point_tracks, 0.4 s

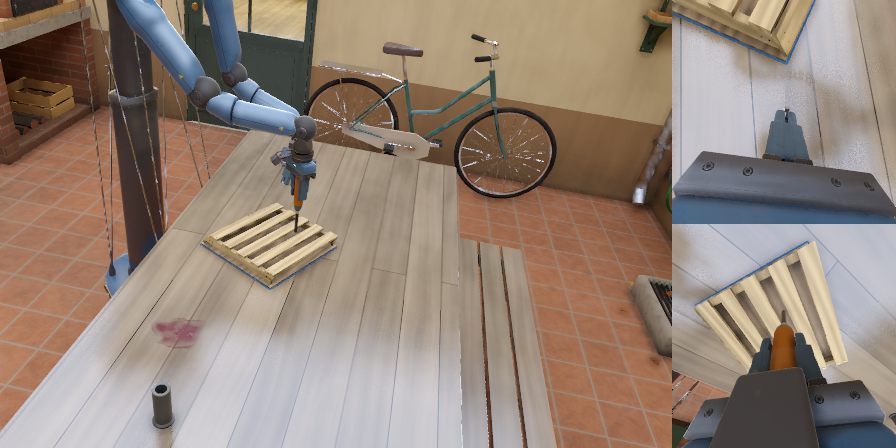R -118 -95 1735, -11 84 54, 60 49 -64, 30. L -192 -162 2072, -33 94 0, -90 -31 30, 2. Base. Camera 1065, 12 -84 -54
0: (300.8, 158.9, 1.671)
1: (293.5, 189.3, 1.751)
2: (302.2, 196.5, 1.719)
10: (294.7, 150.4, 2.072)
11: (281.8, 179.5, 2.075)
12: (286.8, 181.2, 2.069)
base: (0.000, 0.000, 0.000)

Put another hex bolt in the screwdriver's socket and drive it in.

0: (301.3, 153.5, 1.661)
1: (296.4, 186.4, 1.732)
2: (300.0, 189.4, 1.719)
10: (294.6, 150.4, 2.072)
11: (281.9, 179.5, 2.075)
12: (286.6, 181.1, 2.069)
